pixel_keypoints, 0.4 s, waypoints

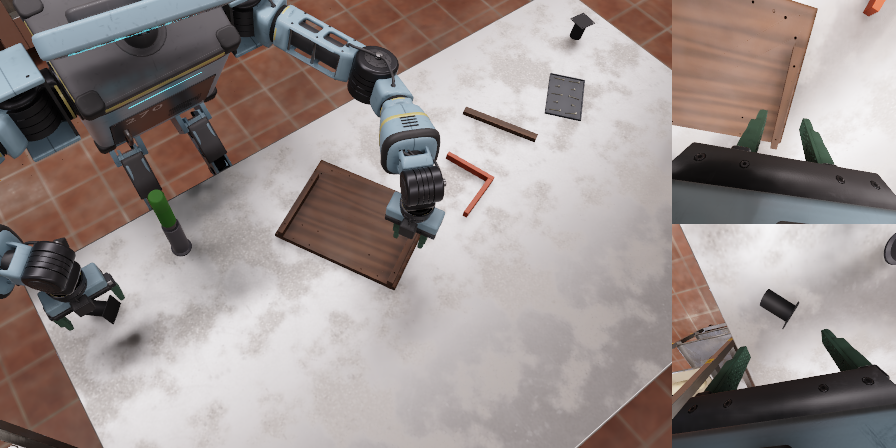R -488 171 1152, -1 47 88, 82 -51 28, 100. L 161 29 1254, 0 48 88, 89 39 -22, 46. Base. Camera 1961, 1 -48 -88

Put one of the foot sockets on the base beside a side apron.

R235591503233649502284600502 L578477500
